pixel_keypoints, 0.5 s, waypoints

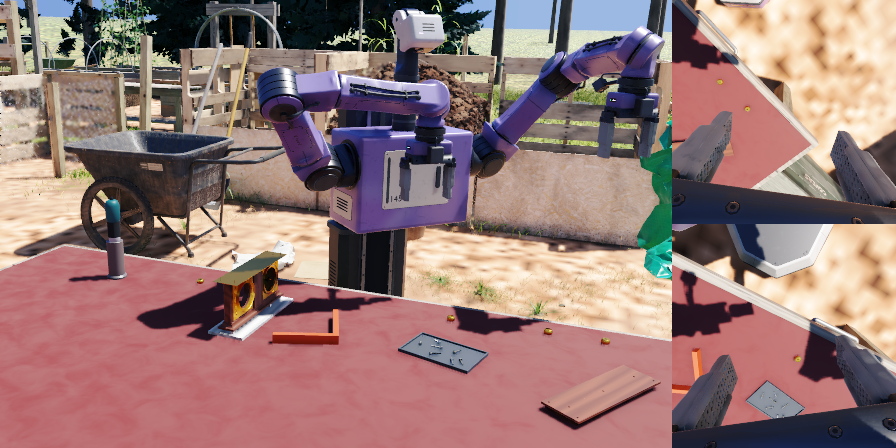R 205 -69 1509, -2 96 27, 96 -6 29, 94. L 612 -154 1403, -3 96 28, 95 -5 29, 94. Base. Camera 593, 2 -96 -27

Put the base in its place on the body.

R591376500563456500610452500 L793305498806391497762392498 B500500317
